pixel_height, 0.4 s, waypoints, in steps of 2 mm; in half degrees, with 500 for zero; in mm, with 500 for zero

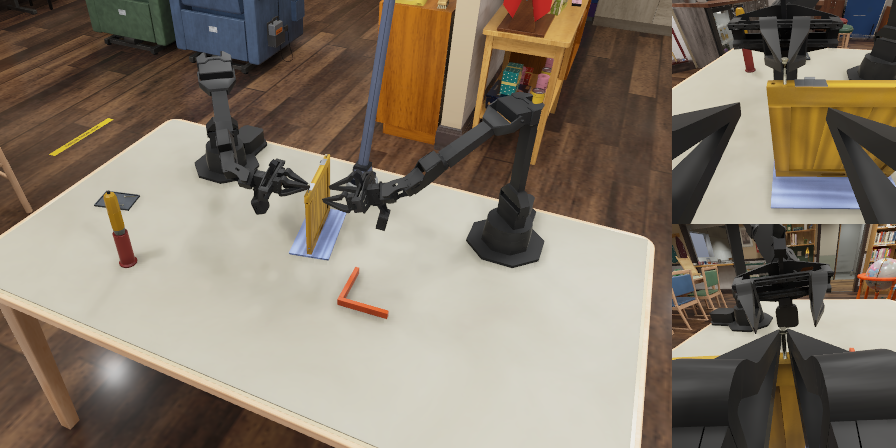R -76 864 1256, 97 9 -23, -24 0 -97, 4. L -10 877 1240, -94 28 21, 24 7 97, 64. Camera 1843, 0 62 79, 100 0 0

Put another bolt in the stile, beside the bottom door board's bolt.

R304186489500500500512 L330194483500500500499
